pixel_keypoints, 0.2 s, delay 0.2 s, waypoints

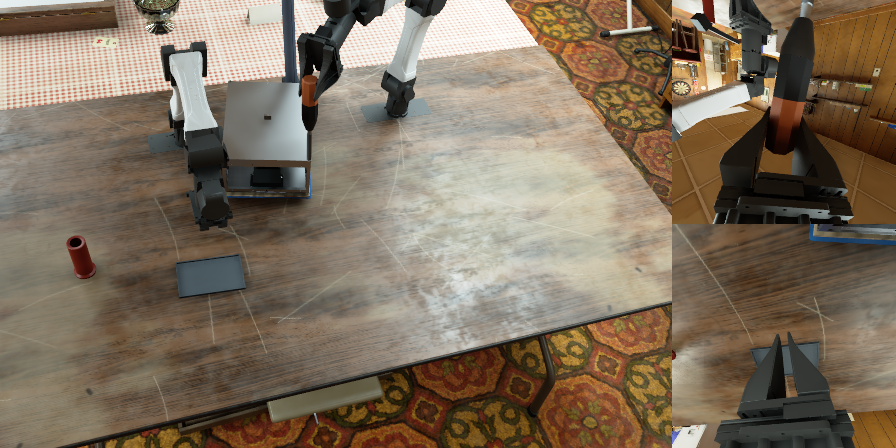R -295 -25 1564, -10 62 78, 95 -17 25, 11. L -59 -282 1480, -43 83 -36, 89 34 -30, 34. Camera 2071, 9 -62 -78

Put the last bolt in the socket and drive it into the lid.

R369430500365484500378480500 L497252499482319502464310500
